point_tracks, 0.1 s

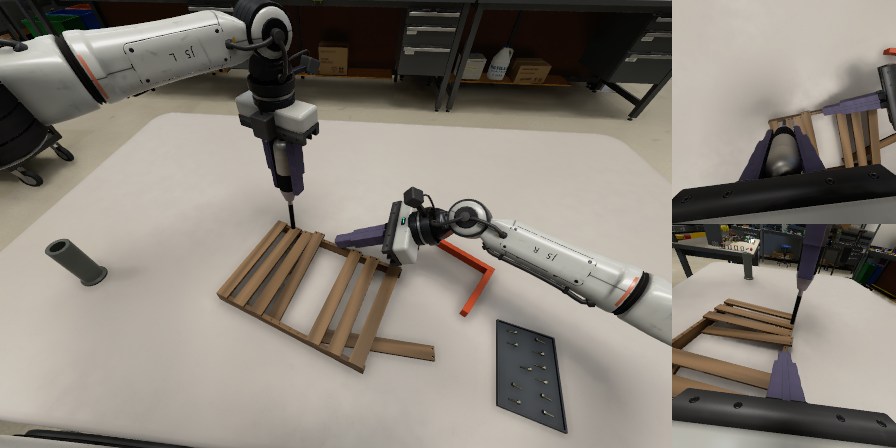R 14 38 597, -81 17 56, 29 -72 63, 0. L -95 -81 544, 0 66 75, 87 38 -32, 36. Base. Head 6 48. Camera 509, 0 -67 -74
0: (391.9, 231.6, 0.529)
1: (340.1, 243.6, 0.590)
2: (342.6, 236.7, 0.603)
10: (278.4, 127.3, 0.454)
11: (299.1, 187.3, 0.535)
12: (276.4, 178.1, 0.553)
base: (0.000, 0.000, 0.000)
head: (0.111, 0.838)

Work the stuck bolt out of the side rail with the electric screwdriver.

0: (391.6, 235.6, 0.535)
1: (341.0, 248.5, 0.597)
2: (343.4, 241.6, 0.610)
10: (278.9, 126.8, 0.453)
11: (293.3, 183.9, 0.540)
12: (285.0, 180.6, 0.547)
